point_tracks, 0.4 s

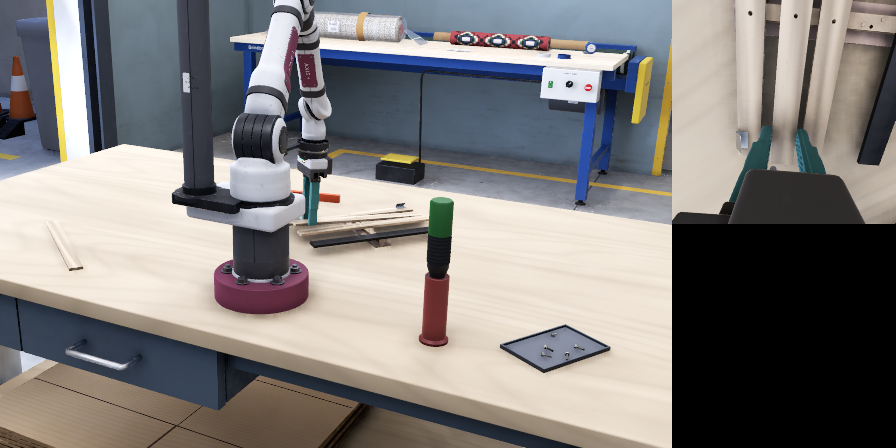R -58 -15 1794, -6 95 30, 39 30 -87, 25. Camera 600, 2 -95 -32
0: (311.3, 163.0, 1.758)
1: (304.9, 213.3, 1.814)
2: (312.3, 219.4, 1.775)

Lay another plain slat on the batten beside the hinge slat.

0: (311.0, 164.0, 1.760)
1: (306.8, 215.9, 1.805)
2: (310.1, 218.6, 1.787)
